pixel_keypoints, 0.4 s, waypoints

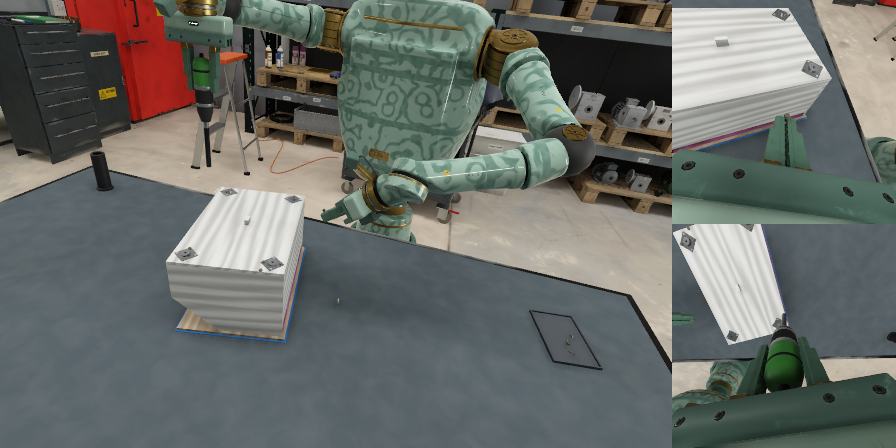R -259 -273 730, -11 86 50, -99 -13 2, 34. L -16 -19 812, -72 28 64, 52 -38 76, 2. Base. Camera 574, 10 -86 -51

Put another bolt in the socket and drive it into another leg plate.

R444201470451311460433303484 L534458500493484497490487503
